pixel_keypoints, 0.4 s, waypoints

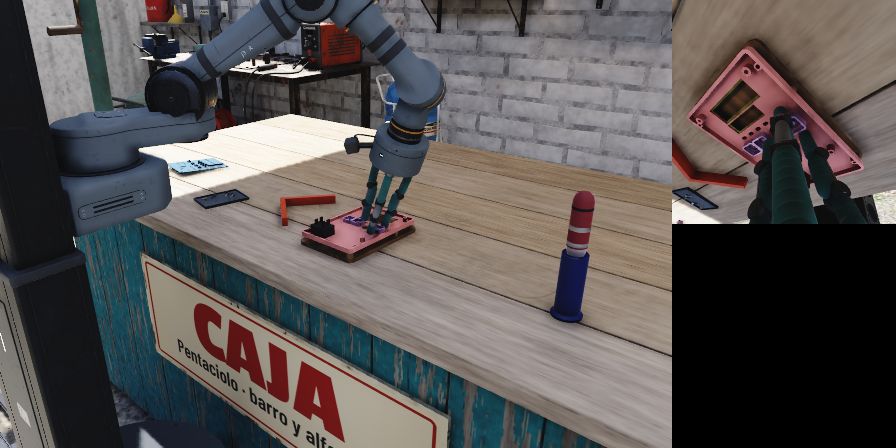R 78 -6 1156, -23 78 58, 67 56 -49, 34. Base. Camera 1242, -2 -92 -38

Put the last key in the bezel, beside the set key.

R554415498526477500548502497 B500499500
